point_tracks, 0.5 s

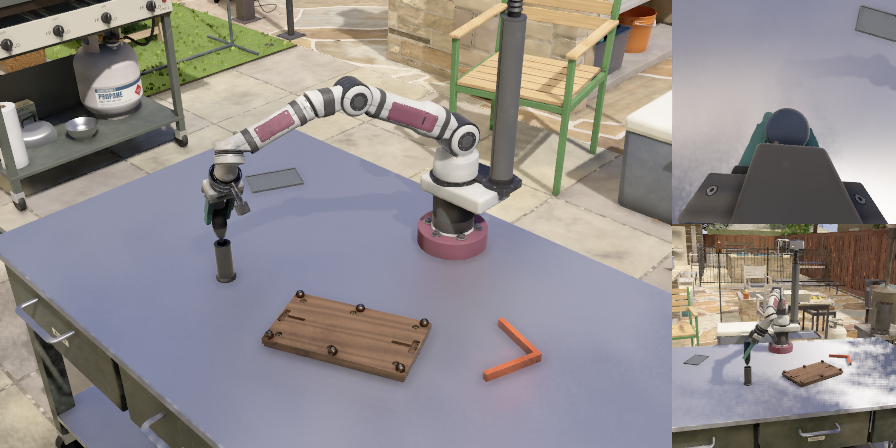R -266 -17 1867, -22 51 83, 88 -27 40, 34. Camera 1114, -3 -85 -52
0: (222.0, 186.1, 1.768)
1: (205.1, 218.7, 1.857)
2: (227.7, 212.3, 1.878)

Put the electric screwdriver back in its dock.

0: (223.0, 193.3, 1.778)
1: (213.3, 223.6, 1.873)
2: (221.6, 221.2, 1.881)
